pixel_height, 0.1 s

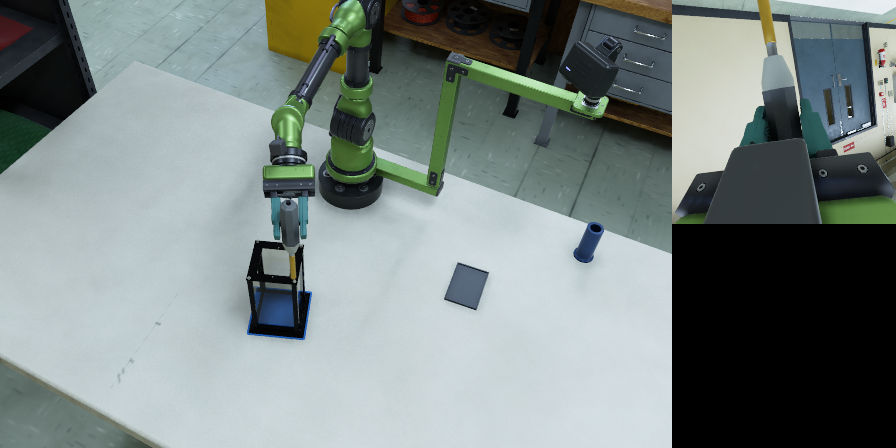R -72 968 808, 4 42 -90, 100 0 4, 37. Camera 1326, 1 76 65, 100 -1 0

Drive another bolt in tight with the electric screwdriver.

R290233352500500500490
